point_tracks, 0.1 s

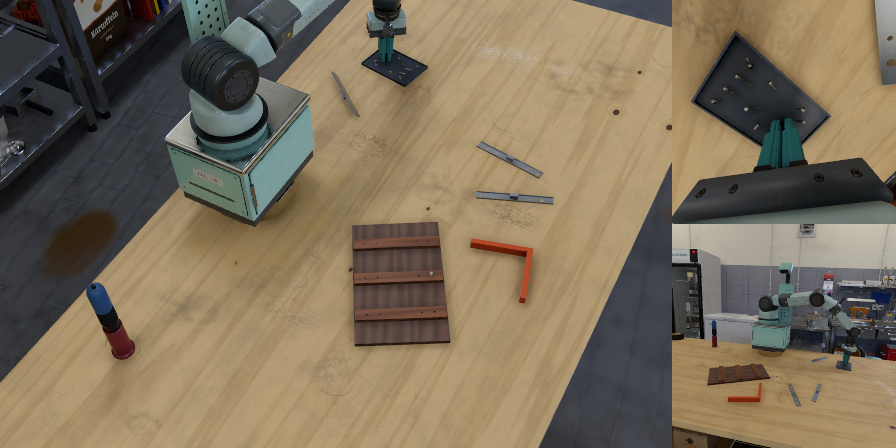R 130 -446 2249, 1 69 72, -99 12 -10, 5. Camera 1465, -6 -64 -77
0: (385.8, 14.4, 2.162)
1: (388.9, 53.3, 2.250)
2: (379.5, 54.3, 2.247)

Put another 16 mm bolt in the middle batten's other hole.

0: (385.9, 13.4, 2.158)
1: (388.7, 52.5, 2.247)
2: (379.9, 53.4, 2.244)
